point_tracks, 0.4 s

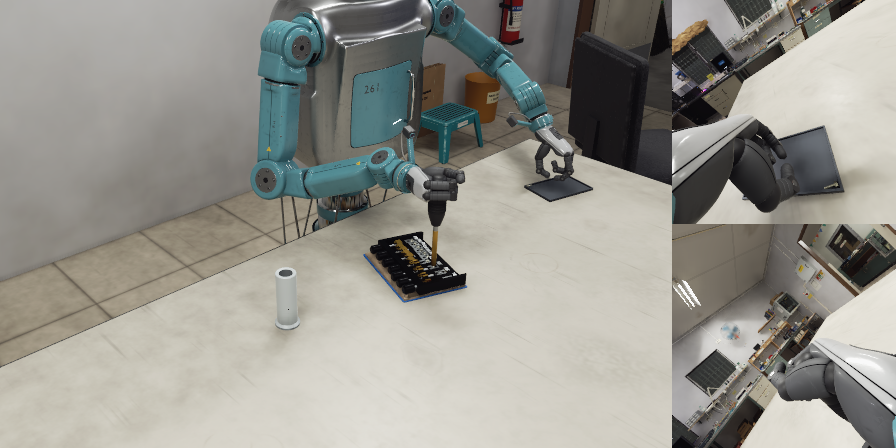R 258 -70 1396, 95 9 -31, -32 43 -84, 0, tips 36 63 103, 20 34 72, 6 33 71. L 558 -113 1880, -8 94 34, -80 -26 54, 3, tips 18 -34 106, 18 -60 108, 7 -43 74. Base. Camera 823, 0 -88 -48
0: (408.1, 181.9, 1.433)
1: (469.9, 184.4, 1.405)
2: (468.3, 188.5, 1.388)
3: (0.036, 0.063, 0.103)
4: (0.020, 0.034, 0.072)
5: (0.006, 0.033, 0.071)
10: (559.2, 134.1, 1.839)
11: (546.4, 178.5, 1.886)
12: (554.8, 180.5, 1.874)
13: (0.018, -0.034, 0.106)
14: (0.018, -0.060, 0.108)
15: (0.007, -0.043, 0.074)
base: (0.000, 0.000, 0.000)

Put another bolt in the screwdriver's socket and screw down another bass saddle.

0: (407.9, 184.1, 1.436)
1: (469.6, 186.9, 1.408)
2: (467.9, 191.0, 1.391)
3: (0.034, 0.065, 0.101)
4: (0.022, 0.045, 0.056)
5: (0.006, 0.044, 0.057)
10: (559.1, 134.1, 1.839)
11: (546.5, 178.5, 1.886)
12: (554.7, 180.5, 1.874)
